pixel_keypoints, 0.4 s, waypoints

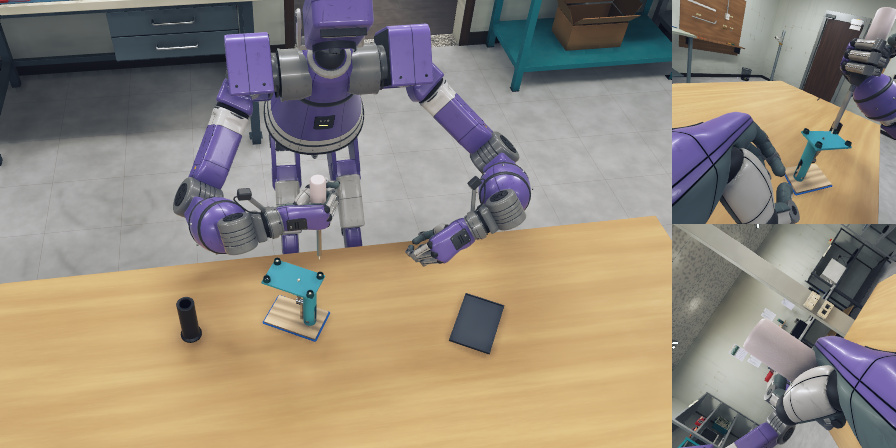R -6 -82 1467, 51 -66 55, 86 36 -36, 0, tips 35 63 103, 20 37 69, 5 36 68, -9 33 63. L 164 50 1579, -72 17 67, 48 -56 67, 2, tips 18 -34 106, 18 -59 108, 6 -43 74, -10 -40 66. Base. Camera 1362, 3 -69 -72

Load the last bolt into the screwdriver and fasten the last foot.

R423509497453450499461456499t499502499i501509488m500509489r500509492 L613515498574527503568538500t500500500i500500500m500500500r500500500 B500500500
